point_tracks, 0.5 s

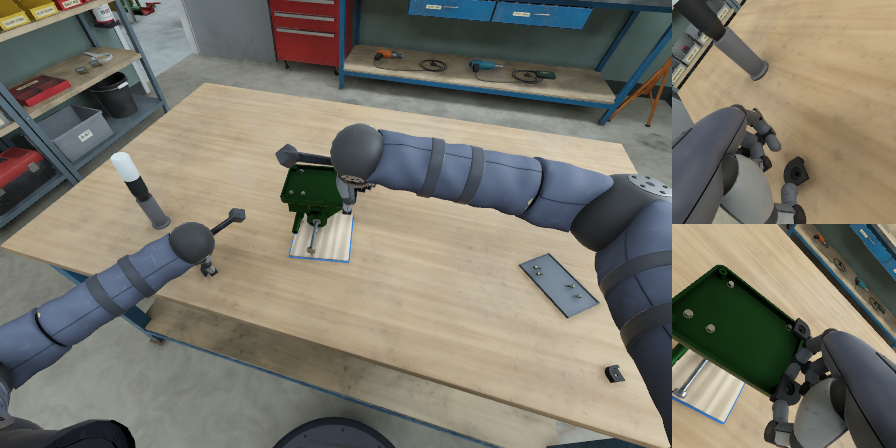R 25 -46 600, 0 65 76, 11 -76 64, 12, tips 17 28 106, 17 66 108, 7 44 66, -10 42 58, -21 41 53. L -316 96 711, 0 64 77, 75 51 -43, 22, tips 17 -21 107, 17 -73 107, 6 -44 74, -10 -40 66, -21 -39 59. Base. Head 7 50. Camera 636, 0 -64 -77
0: (349.6, 151.1, 0.508)
1: (346.6, 206.1, 0.589)
2: (347.9, 194.8, 0.610)
3: (0.017, 0.028, 0.106)
4: (0.017, 0.066, 0.108)
5: (0.007, 0.044, 0.066)
6: (-0.010, 0.042, 0.058)
7: (-0.021, 0.041, 0.053)
10: (183.9, 232.0, 0.619)
11: (208.3, 267.9, 0.702)
12: (198.5, 257.9, 0.720)
13: (0.017, -0.021, 0.107)
14: (0.017, -0.073, 0.107)
15: (0.006, -0.044, 0.074)
16: (-0.010, -0.040, 0.066)
17: (-0.021, -0.039, 0.059)
base: (0.000, 0.000, 0.000)
head: (0.123, 0.873)

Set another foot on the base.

0: (349.6, 151.1, 0.508)
1: (346.7, 205.4, 0.591)
2: (347.9, 195.5, 0.609)
3: (0.017, 0.029, 0.105)
4: (0.018, 0.062, 0.106)
6: (-0.010, 0.042, 0.059)
10: (183.8, 232.0, 0.619)
11: (208.2, 268.0, 0.702)
12: (198.4, 257.9, 0.720)
16: (-0.010, -0.041, 0.066)
17: (-0.021, -0.039, 0.060)
